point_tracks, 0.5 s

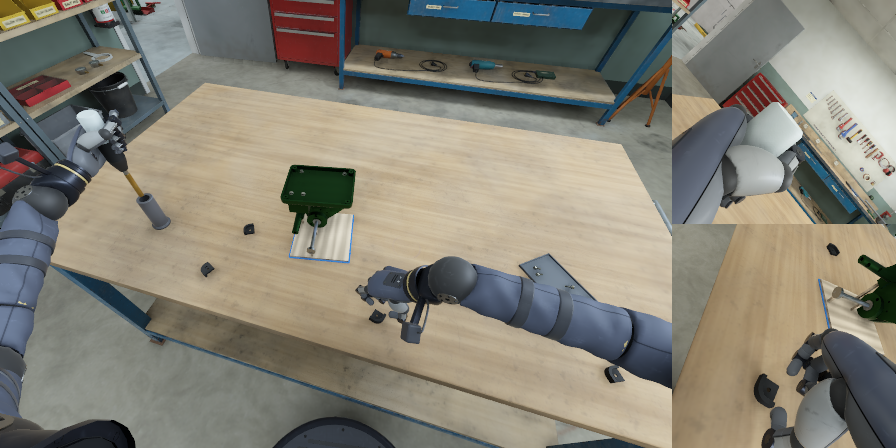R 98 186 641, 6 67 74, -82 -39 42, 22, tips 17 21 107, 16 73 108, 7 44 74, -10 41 66, -21 39 60. L -438 -213 631, 84 -47 28, 55 73 -41, 0, tips 37 -66 102, 20 -35 73, 5 -33 72, -9 -28 68, -21 -28 66. Base. Head 7 50. Camera 637, 0 -64 -77
0: (384.0, 279.7, 0.552)
1: (389.0, 314.2, 0.632)
2: (371.8, 304.2, 0.649)
3: (0.017, 0.021, 0.107)
4: (0.016, 0.073, 0.108)
5: (0.007, 0.044, 0.074)
6: (-0.010, 0.041, 0.066)
7: (-0.021, 0.039, 0.060)
10: (68.4, 145.5, 0.598)
11: (131.0, 126.1, 0.627)
12: (128.5, 120.5, 0.635)
13: (0.037, -0.066, 0.102)
14: (0.020, -0.035, 0.073)
15: (0.005, -0.033, 0.072)
16: (-0.009, -0.028, 0.068)
17: (-0.021, -0.028, 0.066)
base: (0.000, 0.000, 0.000)
head: (0.123, 0.873)

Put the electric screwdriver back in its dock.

0: (384.3, 279.8, 0.552)
1: (389.3, 314.4, 0.631)
2: (372.0, 304.3, 0.649)
5: (0.007, 0.043, 0.073)
10: (75.2, 154.8, 0.614)
11: (135.9, 135.4, 0.644)
12: (133.5, 129.9, 0.652)
13: (0.034, -0.070, 0.099)
14: (0.022, -0.044, 0.051)
15: (0.005, -0.045, 0.055)
16: (-0.011, -0.044, 0.054)
17: (-0.022, -0.039, 0.047)
